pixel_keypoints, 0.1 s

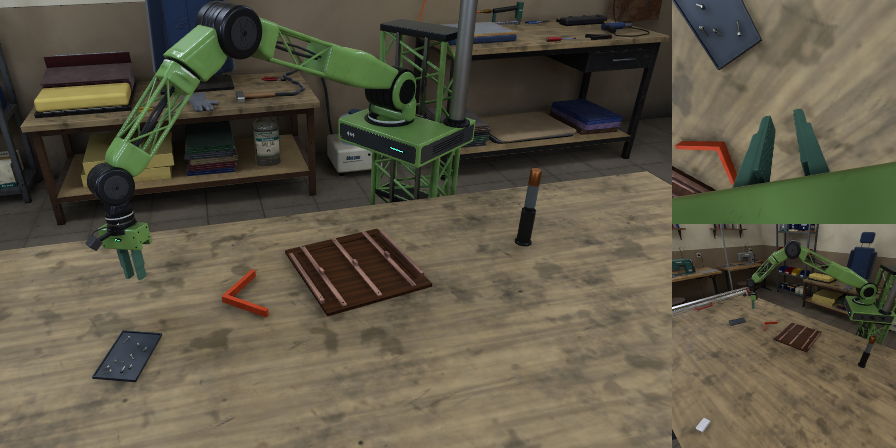R -485 132 1365, 11 92 37, -93 -3 36, 26. Base. Camera 874, -1 -87 -50

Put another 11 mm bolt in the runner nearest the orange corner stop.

R287516490307588477290590473 B500500500
